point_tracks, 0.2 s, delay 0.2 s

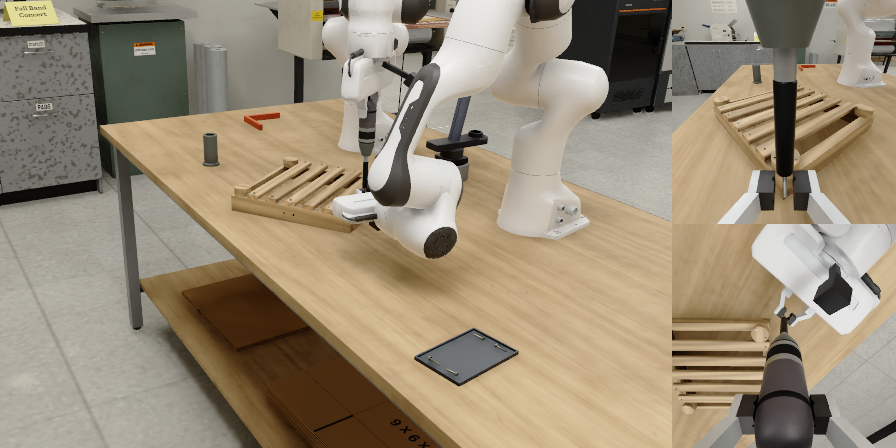R 65 -234 1499, -2 92 38, -40 34 -85, 35. L 64 -65 1561, -44 -35 82, 90 -15 42, 12. Camera 658, 3 -92 -38
0: (368.8, 47.9, 1.453)
1: (371.7, 105.0, 1.522)
2: (361.8, 110.8, 1.476)
10: (394.2, 211.8, 1.462)
11: (372.0, 191.4, 1.568)
12: (358.7, 193.4, 1.554)

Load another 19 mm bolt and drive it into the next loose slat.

0: (365.5, 45.2, 1.461)
1: (365.8, 104.0, 1.515)
2: (361.4, 105.9, 1.499)
10: (400.3, 214.8, 1.440)
11: (377.8, 196.7, 1.548)
12: (364.4, 197.5, 1.534)
